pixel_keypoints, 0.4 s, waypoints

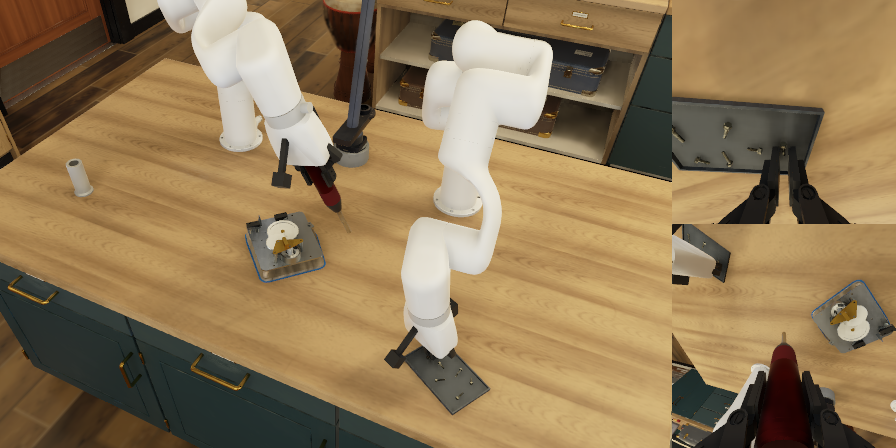R -34 -98 1103, 33 61 72, -88 -9 47, 36. L 192 241 1140, 19 61 77, -62 -53 58, 9. Camera 1739, 0 -74 -68

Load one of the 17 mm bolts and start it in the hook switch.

R457353499490422503472421496 L592637500592676498600686501
